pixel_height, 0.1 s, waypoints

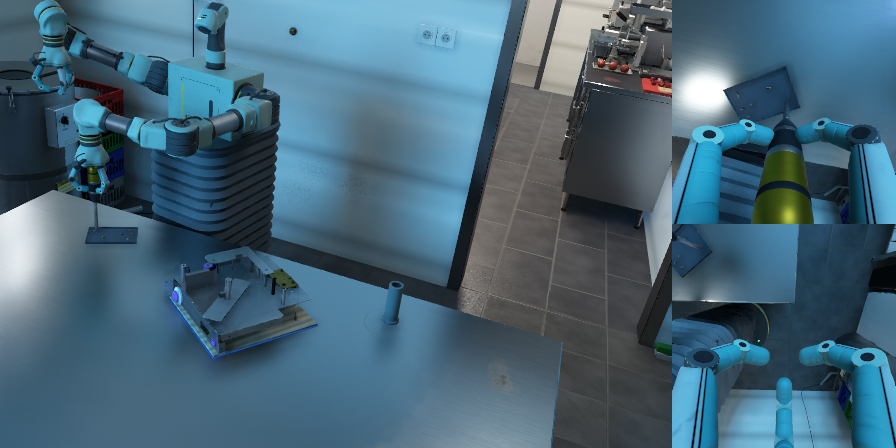R -821 677 2049, 1 100 0, -65 0 76, 36, tips 0 -26 133, 23 13 133, -22 13 133. L -627 883 1779, 3 100 -2, -93 2 -37, 28, tips 0 22 132, 17 -11 132, -22 -10 132. Base. Camera 1025, 5 46 89, 99 -11 0

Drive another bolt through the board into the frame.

R057091348500500500501t500499500i501500500m501499499 L093188142500516501485t500484488i478511482m522512483 B500501500
